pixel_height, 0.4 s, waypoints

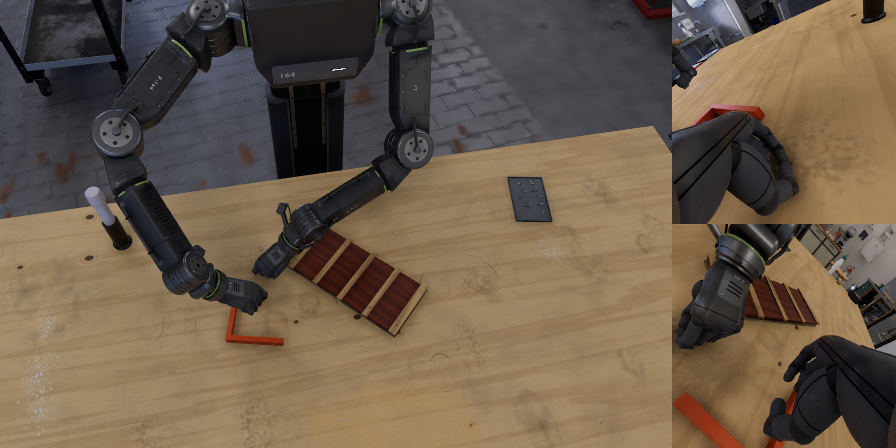R -189 1118 521, 0 100 0, 100 0 6, 12, tips 14 22 90, 14 56 92, 5 36 62, -8 34 55, -18 33 50. L -168 1204 659, -20 96 19, 71 1 70, 0, tips 15 -34 89, 16 -45 90, 5 -38 55, -8 -35 49, -18 -34 44. Base. Camera 1200, 1 84 55, 100 -1 0

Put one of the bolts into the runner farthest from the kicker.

R247302081t500500500i501501500m500500500l500500500 L263260026500500500500t500498500i500501500m500500501r500500501l501500501 B500500500
